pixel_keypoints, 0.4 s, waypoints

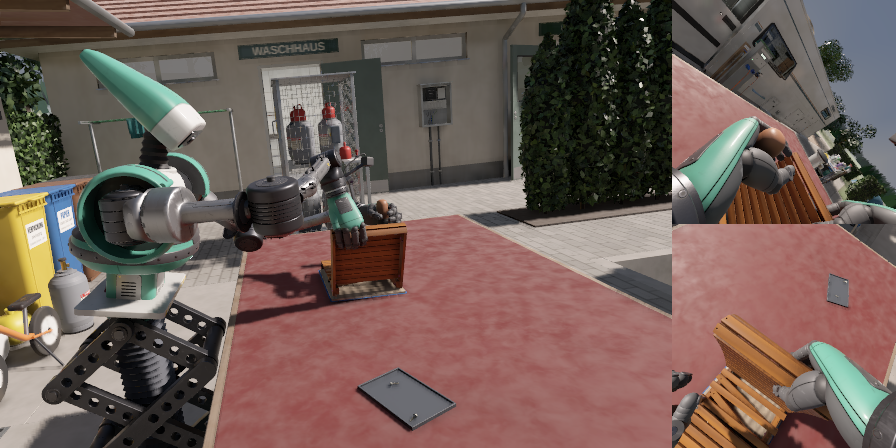R 56 46 1191, 17 74 65, 33 58 -74, 0, tips 18 39 124, 21 54 121, 3 49 126, -12 47 119, -28 54 109. L 135 -23 1261, 0 21 -98, -100 10 2, 12, tips 14 -32 123, 21 -58 125, 4 -60 125, -12 -62 121, -28 -66 109. Base. Camera 481, -9 -97 -22

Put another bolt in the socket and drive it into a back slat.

R514470502519521501522528501t504542475i499489496m503486492r500499500l501498500 L543475496543488496552487496t501501501i500497501m500498501r500500500l500501500 B500500500
